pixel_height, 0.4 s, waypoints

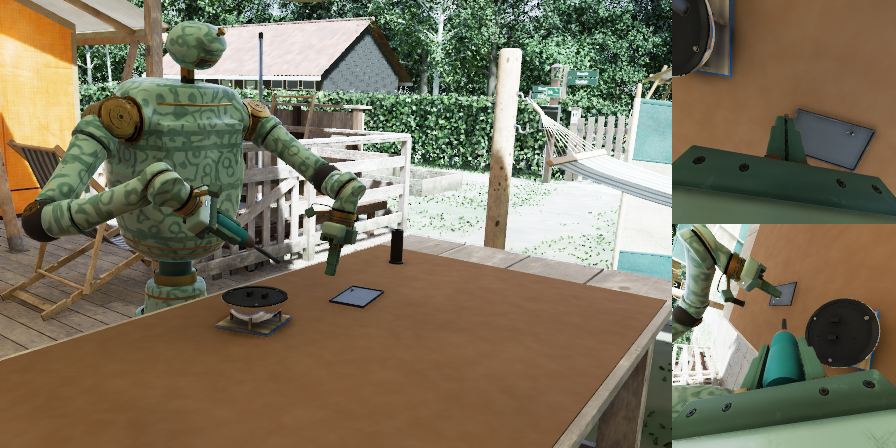R -223 312 1389, 65 58 50, 11 58 -81, 37. L 0 433 1519, -18 98 -13, 41 20 89, 2. Base. Camera 522, 1 20 98, 100 -3 0

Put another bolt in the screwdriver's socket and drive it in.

R233231211500500500490 L312264106504442523499 B500500500
